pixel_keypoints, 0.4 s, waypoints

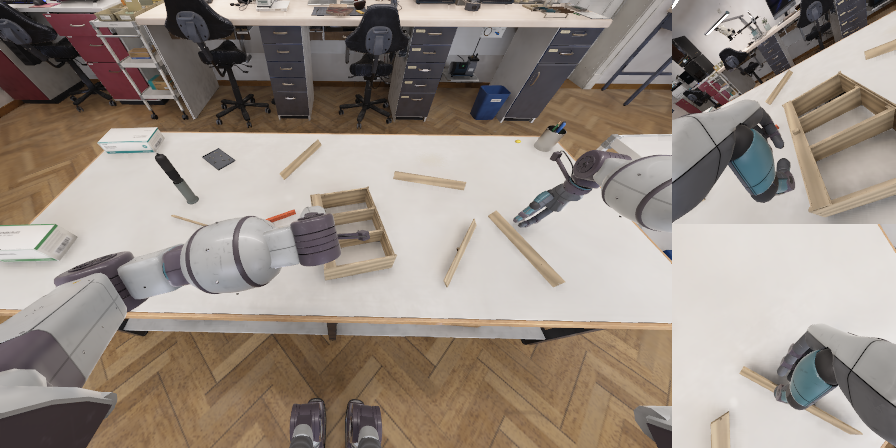R 676 -18 822, -63 61 49, 72 20 67, 17, tips 21 40 153, 30 77 155, 6 77 155. L -51 44 663, -1 53 85, 28 82 -50, 10, tips 24 -37 133, 26 -79 136, 9 -55 93. Base. Camera 713, 0 -59 -81

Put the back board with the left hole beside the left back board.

R706461530670491525673494533t500500500i499500499m500500500 L479487501483529496481512503t500500500i500500500m500500499 B500500500
